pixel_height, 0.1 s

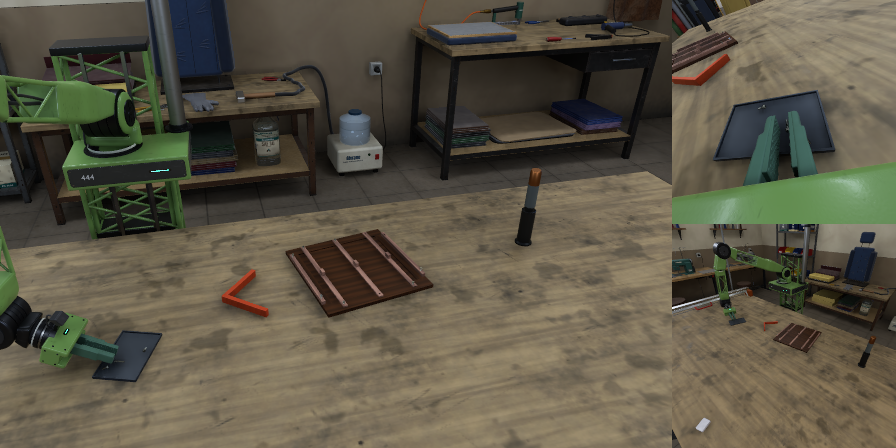R -480 851 909, 92 39 -1, -1 0 -100, 13. Base. Camera 874, 0 50 87, 100 1 0

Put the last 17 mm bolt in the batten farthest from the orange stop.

R119357013500499500497 B500500500
